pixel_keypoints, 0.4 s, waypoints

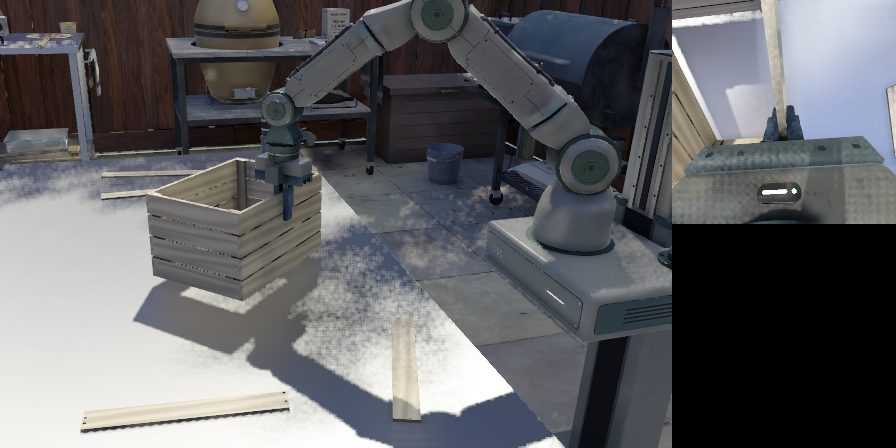R -109 -22 1399, -2 93 36, 88 19 -44, 7. Base. Camera 662, 2 -93 -37

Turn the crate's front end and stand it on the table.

R466383552460461548469462555 B500500500
